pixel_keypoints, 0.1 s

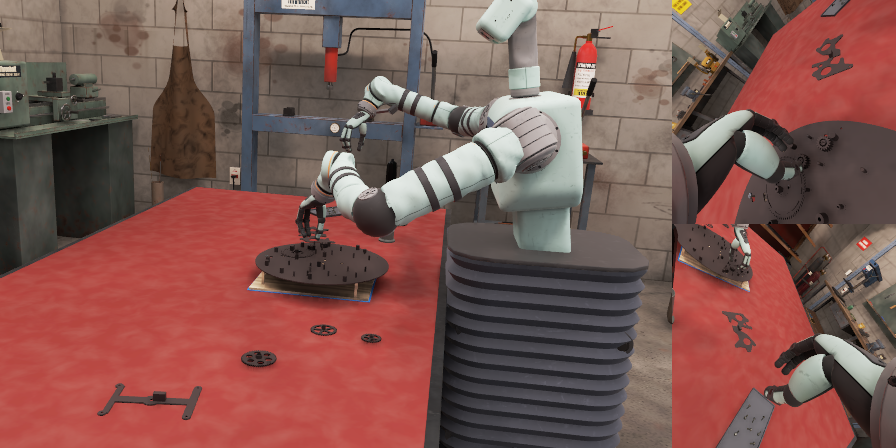R 56 -239 2030, -5 97 25, -82 10 -57, 27, tips 13 20 105, 20 59 106, 5 59 105. L -60 24 1590, -3 97 24, 71 19 -68, 25, tips 13 -21 104, 20 -58 106, 6 -58 106. Base. Camera 501, 5 -97 -25

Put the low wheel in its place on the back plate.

R519328500524385501510385499t500500500i500500500m500500500 L474437490482513485464506495t499511500i500489500m500489500
